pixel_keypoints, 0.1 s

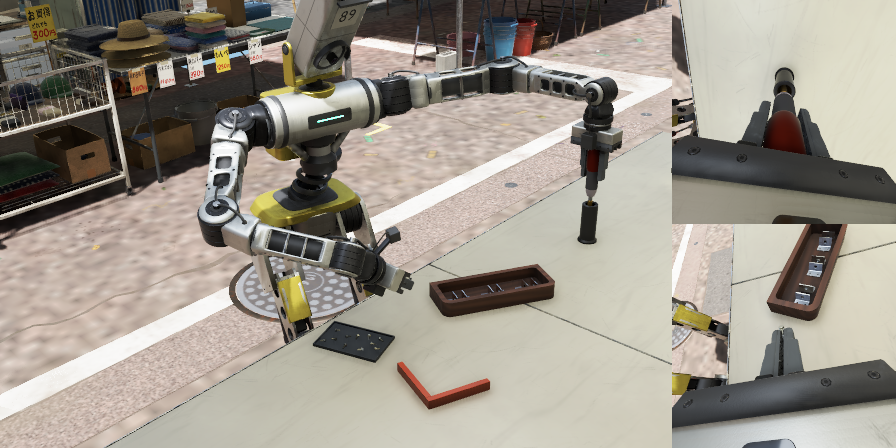R 151 128 1631, 61 28 74, 68 28 -68, 2. L 638 -126 1878, 6 90 44, 68 29 -68, 35. Base. Camera 930, -6 -90 -43

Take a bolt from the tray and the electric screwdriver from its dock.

R537567500564583501573590499 L760332489764404491747398488 B500500500
